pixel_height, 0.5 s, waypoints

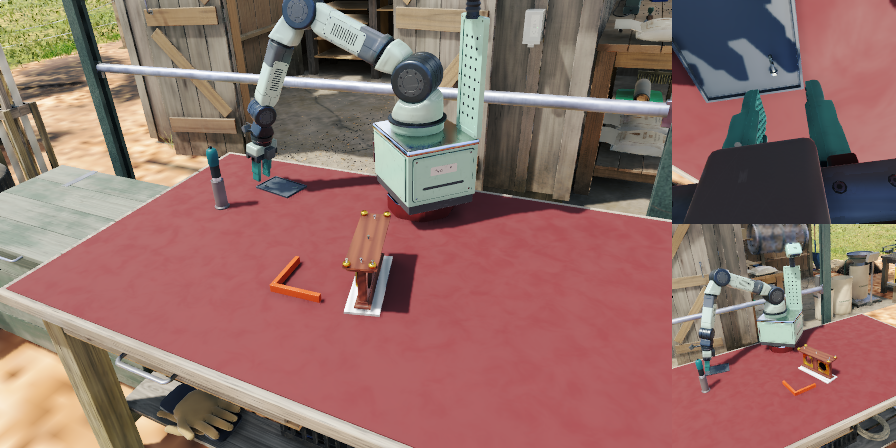R -297 712 1590, -16 98 12, -61 0 -79, 34. Camera 760, -3 50 87, 100 7 0

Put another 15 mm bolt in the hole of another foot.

R262177033500500499500
